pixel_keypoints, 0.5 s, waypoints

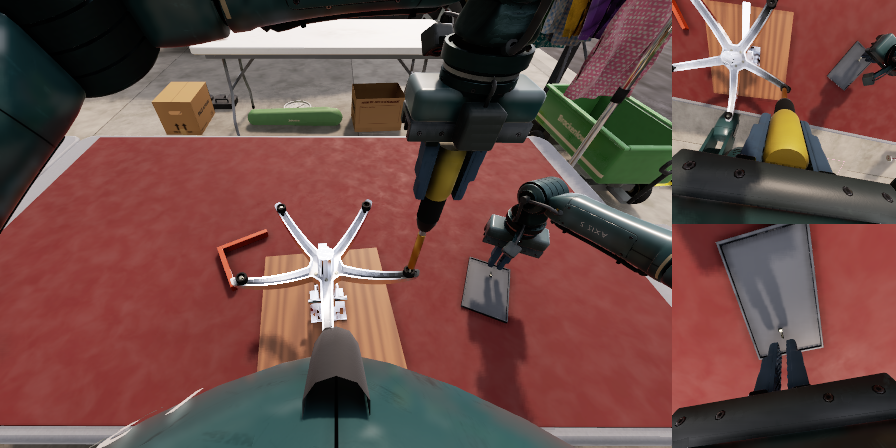R 378 91 685, 0 68 73, -91 -30 28, 9. L 123 -44 346, -1 69 73, 100 1 0, 34. Base. Head 0 47. Camera 604, 0 -68 -73

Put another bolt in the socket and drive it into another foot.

R682505500667560498650552501 L638279485611439489594439489 B500500500
